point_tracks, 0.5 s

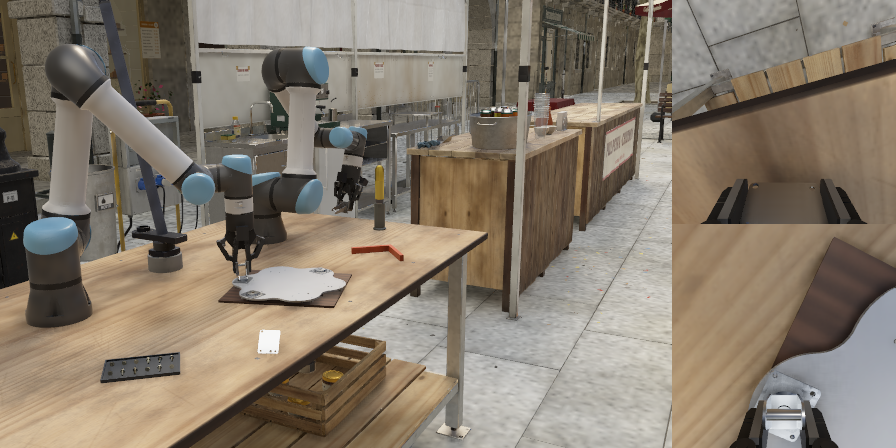R -255 112 1831, 1 97 22, 97 -7 24, 22. L 35 -76 2611, -17 98 5, 69 15 -71, 50. Camera 576, -2 -97 -23
0: (239.0, 221.3, 1.805)
1: (233.3, 265.1, 1.827)
2: (248.6, 263.8, 1.836)
10: (349.4, 172.7, 2.606)
11: (350.5, 204.6, 2.586)
12: (337.8, 202.2, 2.636)

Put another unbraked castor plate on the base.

0: (239.0, 222.3, 1.806)
1: (229.3, 266.5, 1.825)
2: (252.7, 264.5, 1.840)
10: (349.1, 172.7, 2.591)
11: (349.4, 204.5, 2.572)
12: (337.9, 202.5, 2.616)
